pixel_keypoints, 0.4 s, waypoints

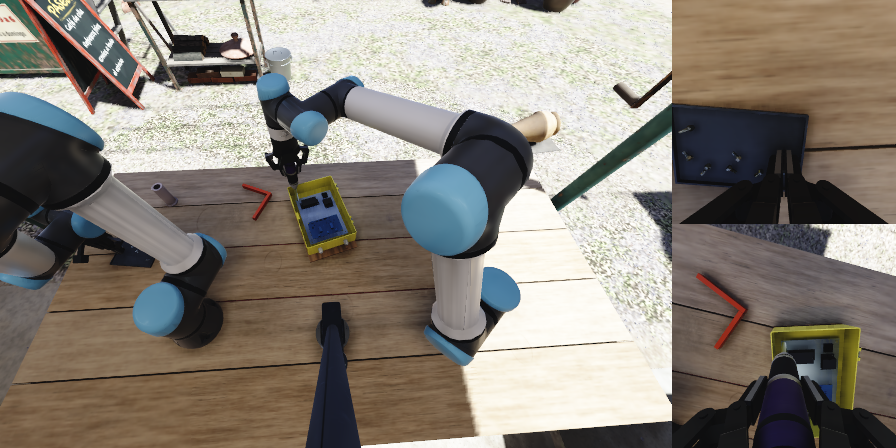R -150 -182 835, 0 50 87, 96 -25 15, 44. L -772 87 889, 0 51 86, -100 1 0, 2. Camera 847, 0 -50 -87

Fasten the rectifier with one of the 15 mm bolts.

R449376505447421506463416504 L251509491278534492282534492
